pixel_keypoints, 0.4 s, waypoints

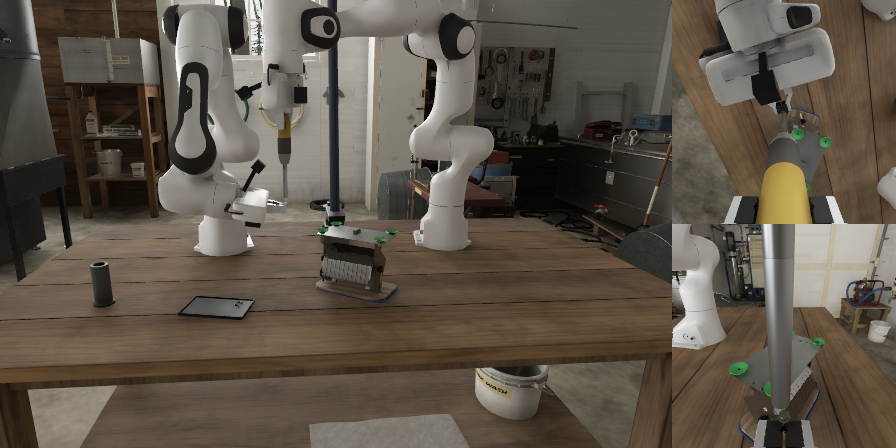R -131 -39 1116, 98 12 13, 9 27 -96, 2. L -120 -232 1065, -1 96 27, 19 -26 95, 32. Camera 473, 1 -96 -27

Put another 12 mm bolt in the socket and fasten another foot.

R395471504446473505446477499 L445257497450340481444340512
